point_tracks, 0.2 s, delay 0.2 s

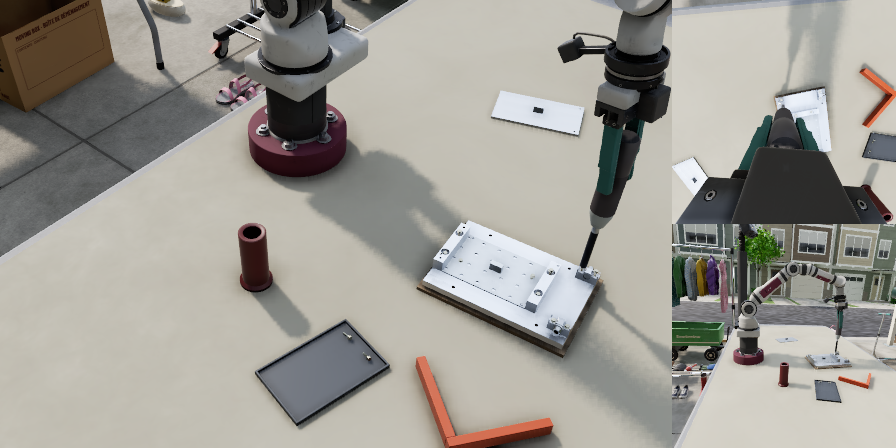R 354 -60 960, 8 79 61, -76 44 -48, 33. Camera 821, 1 -72 -69
0: (629.5, 90.5, 0.888)
1: (626.6, 167.0, 0.973)
2: (602.2, 184.4, 0.947)

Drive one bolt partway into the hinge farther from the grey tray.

0: (628.7, 96.7, 0.892)
1: (618.8, 177.6, 0.970)
2: (609.6, 184.2, 0.960)
